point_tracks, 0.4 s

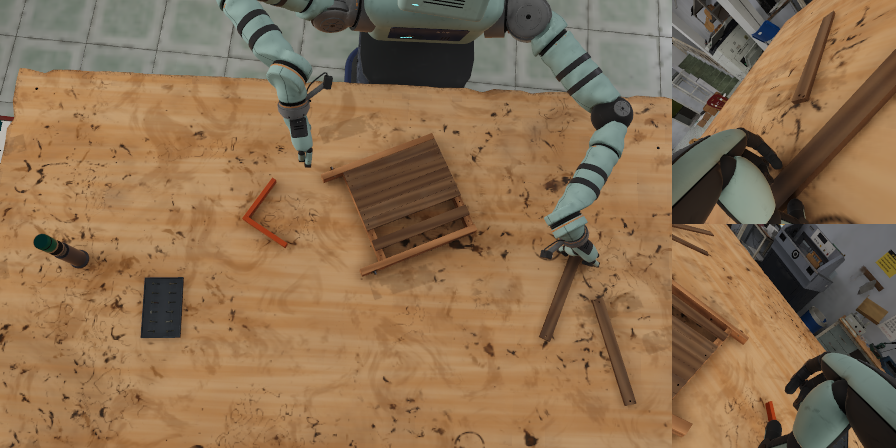R -68 -162 1317, 0 25 97, 12 96 -25, 20, tips 13 17 91, 14 62 91, 6 37 62. L 600 88 1494, 0 25 97, -90 -42 11, 23, tips 13 -15 91, 13 -64 91, 5 -37 59. Base. Camera 1466, 1 -25 -97
0: (301.7, 128.3, 1.200)
1: (303.6, 141.7, 1.322)
2: (305.6, 158.5, 1.312)
3: (0.013, 0.017, 0.091)
4: (0.014, 0.062, 0.091)
5: (0.006, 0.037, 0.062)
10: (593.0, 247.6, 1.378)
11: (564.8, 254.1, 1.497)
12: (581.1, 261.4, 1.492)
13: (0.013, -0.015, 0.091)
14: (0.013, -0.064, 0.091)
15: (0.005, -0.037, 0.059)
base: (0.000, 0.000, 0.000)

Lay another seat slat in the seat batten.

0: (301.7, 128.4, 1.200)
1: (303.5, 141.6, 1.322)
2: (305.5, 158.5, 1.312)
5: (0.006, 0.037, 0.061)
10: (588.4, 258.8, 1.372)
11: (560.4, 264.5, 1.491)
12: (576.8, 271.9, 1.486)
15: (0.005, -0.037, 0.062)
